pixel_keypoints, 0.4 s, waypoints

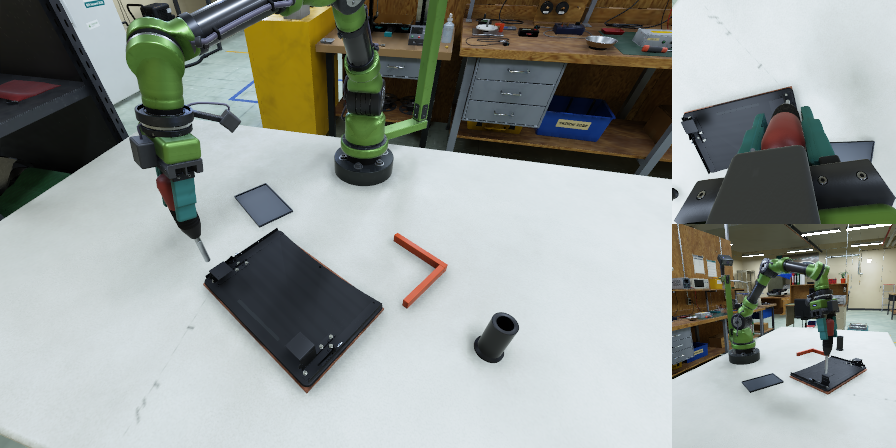R -251 -31 516, -15 81 56, -69 -49 53, 41. Camera 542, -2 -73 -69

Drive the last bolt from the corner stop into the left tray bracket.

R335382536351497532337475521
